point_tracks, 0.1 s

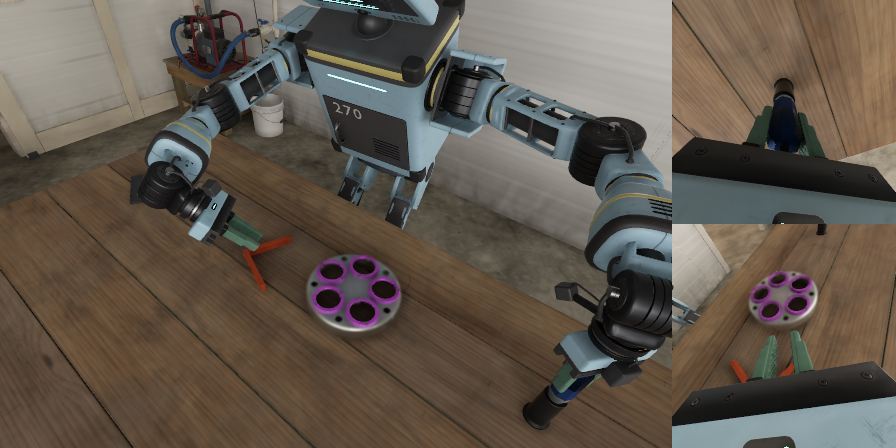R -174 34 781, 78 52 36, -10 66 -75, 20. L 381 252 592, -3 74 67, 98 -11 17, 33. Base. Camera 713, 4 -75 -67
0: (202.0, 208.8, 0.738)
1: (255.5, 232.7, 0.795)
2: (250.6, 245.5, 0.766)
10: (611.3, 339.9, 0.512)
11: (586.0, 376.5, 0.596)
12: (557.1, 382.5, 0.587)
base: (0.000, 0.000, 0.000)

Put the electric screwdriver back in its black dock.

0: (201.9, 208.9, 0.737)
1: (255.5, 232.7, 0.795)
2: (250.6, 245.6, 0.766)
10: (611.0, 340.3, 0.512)
11: (592.8, 375.5, 0.599)
12: (548.4, 384.5, 0.585)
